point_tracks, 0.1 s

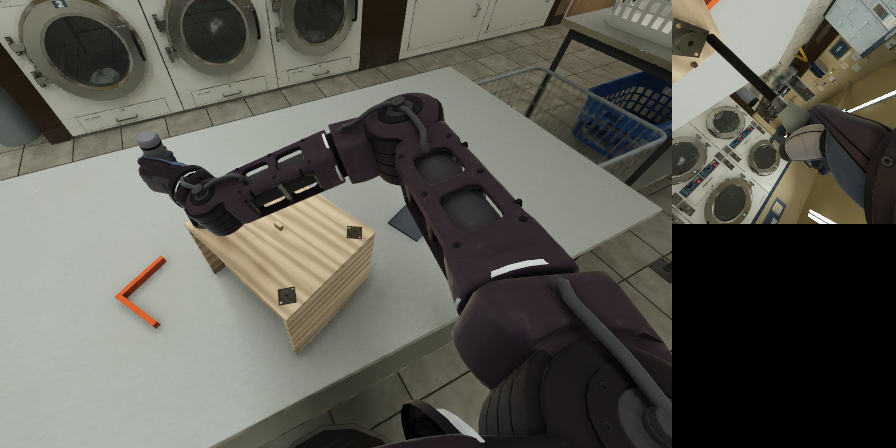R -285 -120 557, -18 -72 67, -97 23 -2, 0, tips 30 53 86, 16 30 60, 4 28 60, -7 25 55, -18 24 55. Base. Head -26 51. Camera 696, 0 -62 -78
0: (159.8, 201.1, 0.477)
1: (178.2, 153.4, 0.557)
2: (167.0, 156.0, 0.557)
3: (0.030, 0.053, 0.086)
4: (0.016, 0.030, 0.060)
5: (0.004, 0.028, 0.060)
6: (-0.007, 0.025, 0.055)
7: (-0.018, 0.024, 0.055)
base: (0.000, 0.000, 0.000)
head: (-0.450, 0.897)

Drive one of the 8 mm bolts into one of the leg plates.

0: (160.7, 201.5, 0.477)
1: (179.1, 153.9, 0.557)
2: (167.9, 156.4, 0.557)
3: (0.028, 0.056, 0.085)
4: (0.018, 0.039, 0.044)
5: (0.004, 0.036, 0.048)
6: (-0.009, 0.035, 0.045)
7: (-0.018, 0.034, 0.038)
head: (-0.448, 0.897)
